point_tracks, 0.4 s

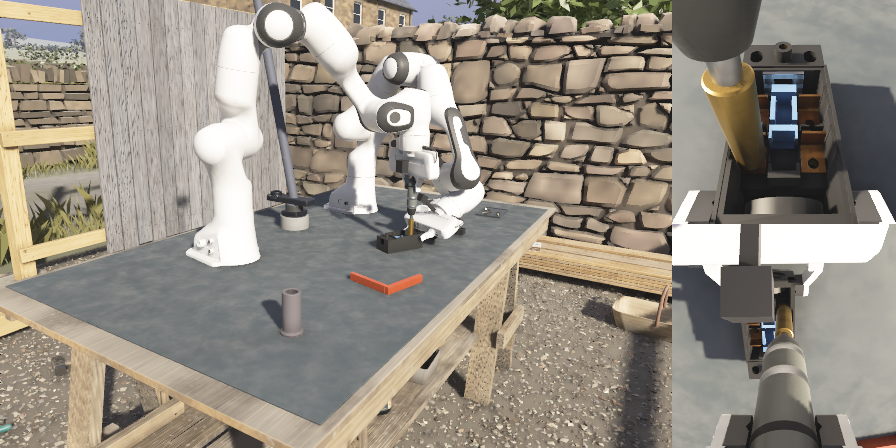R 231 -114 1530, 0 97 26, 49 23 -84, 31. L 251 31 1603, -79 53 -32, -50 -24 83, 60. Camera 490, 2 -96 -27
0: (413.1, 145.3, 1.499)
1: (406.3, 183.9, 1.552)
2: (416.6, 186.6, 1.509)
10: (441.6, 212.9, 1.641)
11: (406.4, 229.5, 1.637)
12: (422.4, 236.0, 1.569)

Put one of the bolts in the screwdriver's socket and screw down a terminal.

0: (412.7, 147.8, 1.501)
1: (409.0, 187.2, 1.541)
2: (413.1, 188.3, 1.524)
10: (441.6, 212.9, 1.641)
11: (407.4, 229.9, 1.633)
12: (421.3, 235.5, 1.574)
